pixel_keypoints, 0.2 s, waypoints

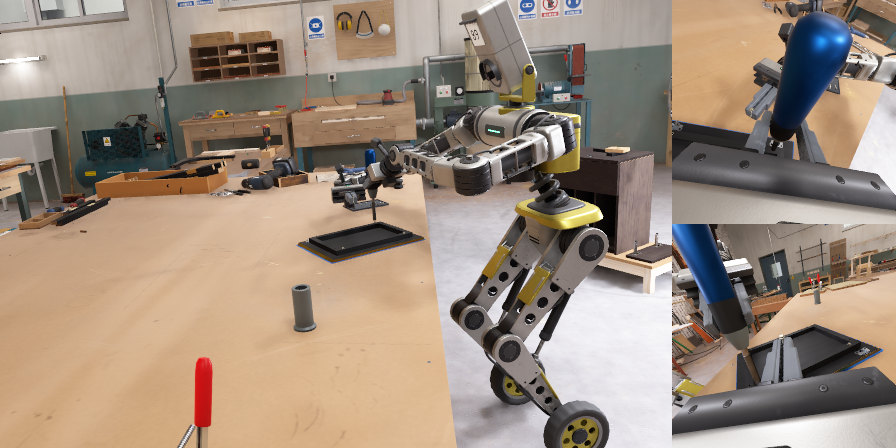R 54 -77 1882, 13 25 -96, -99 11 -11, 2. L 114 -125 1854, -35 34 87, 88 -19 43, 34. Base. Camera 521, -8 -96 -26

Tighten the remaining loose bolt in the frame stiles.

R510451500520462500511464500 L553416501541438500530441502 B500500500
